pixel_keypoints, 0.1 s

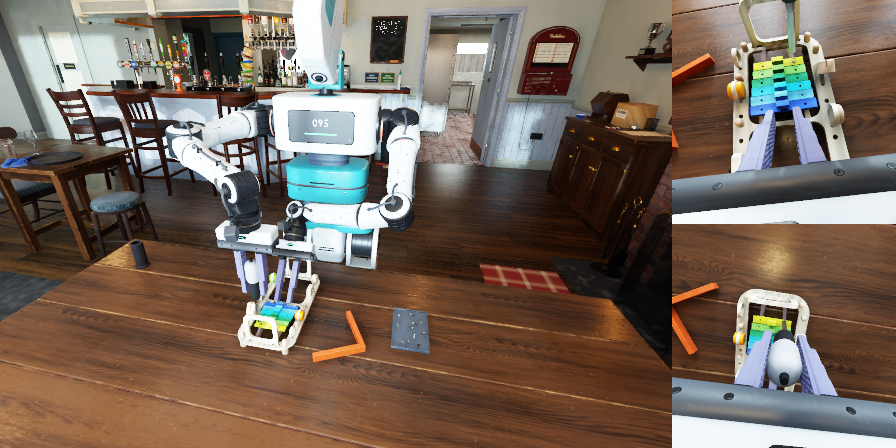R -197 154 777, 0 89 45, -98 -9 18, 34. L -150 212 917, -14 96 -22, -98 -10 18, 25. Base. Camera 644, 1 -89 -45

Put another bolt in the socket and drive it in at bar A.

R413527498427593499411590497 L454547499440607499455610500
